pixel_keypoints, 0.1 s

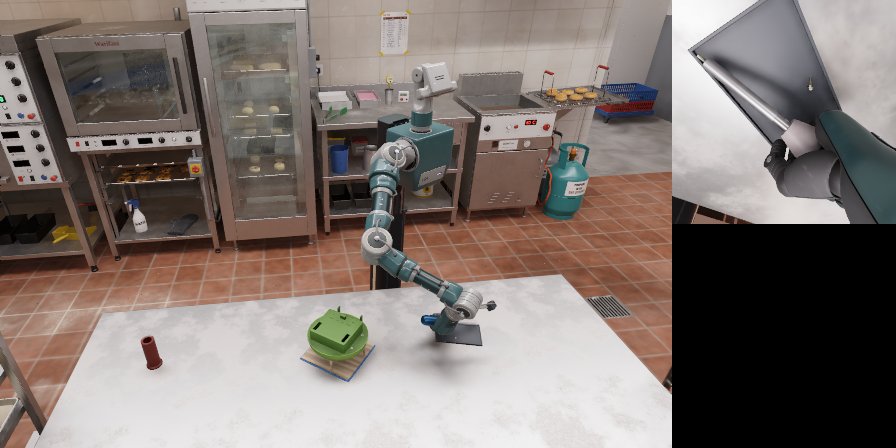R 340 305 1520, -27 -15 95, -7 99 14, 0, tips 35 63 103, 20 36 70, 6 35 69, -9 31 65, -22 30 63. Base. Camera 1069, -2 -87 -50

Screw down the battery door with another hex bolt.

R616651492597627492596635492t499502499i501510487m500512490r499513489l501510485 B500500500
